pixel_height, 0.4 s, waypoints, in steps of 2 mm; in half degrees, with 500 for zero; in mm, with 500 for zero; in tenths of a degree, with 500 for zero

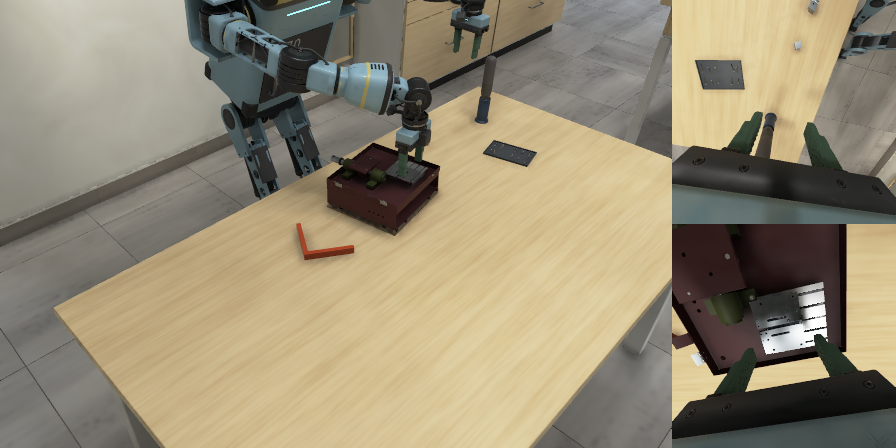R 203 870 1362, 0 100 0, 57 0 82, 80. L 408 720 1788, -1 100 0, -70 -1 72, 59. Base. Camera 1768, 0 62 78, 100 0 0

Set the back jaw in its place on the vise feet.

R410159457500500500501 L464050524 B500500500
